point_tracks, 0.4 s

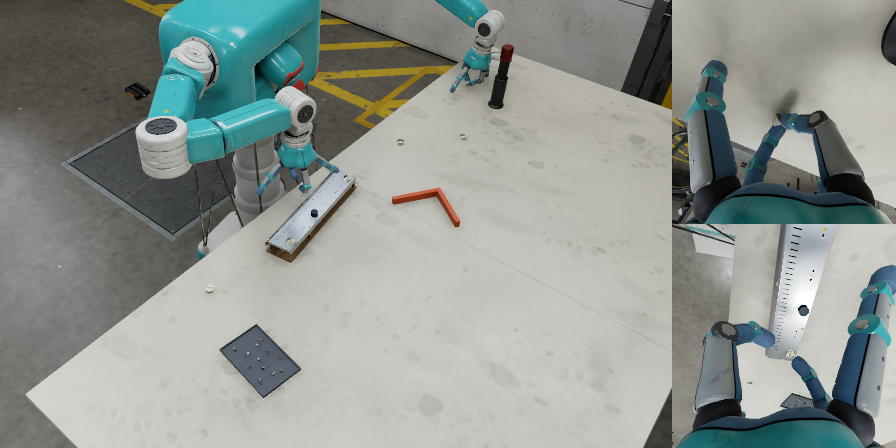R -87 -93 1455, 0 71 70, 42 64 -65, 30, tips 0 -22 111, 95 0 110, 0 22 111, -96 0 108. L 428 -455 2001, -11 61 79, 59 68 -44, 0, tips 0 4 120, 77 0 121, 0 -5 119, -76 0 122. Base. Camera 1091, 0 -71 -70
0: (295.6, 141.9, 1.371)
1: (293.7, 177.0, 1.471)
2: (301.8, 189.7, 1.439)
3: (0.000, -0.022, 0.111)
4: (0.095, 0.000, 0.110)
5: (0.000, 0.022, 0.111)
6: (-0.096, 0.000, 0.108)
10: (479.7, 50.3, 1.906)
11: (470.8, 82.9, 1.996)
12: (466.6, 79.3, 2.005)
13: (0.000, 0.004, 0.120)
14: (0.077, 0.000, 0.121)
15: (0.000, -0.005, 0.119)
16: (-0.076, 0.000, 0.122)
base: (0.000, 0.000, 0.000)

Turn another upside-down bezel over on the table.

0: (295.6, 141.9, 1.371)
1: (293.7, 177.0, 1.471)
2: (301.7, 189.6, 1.439)
3: (0.000, -0.021, 0.111)
4: (0.096, 0.000, 0.109)
10: (480.3, 51.0, 1.906)
11: (471.4, 83.7, 1.996)
12: (467.1, 80.1, 2.005)
13: (0.000, -0.001, 0.117)
14: (0.076, 0.000, 0.121)
15: (0.000, 0.002, 0.115)
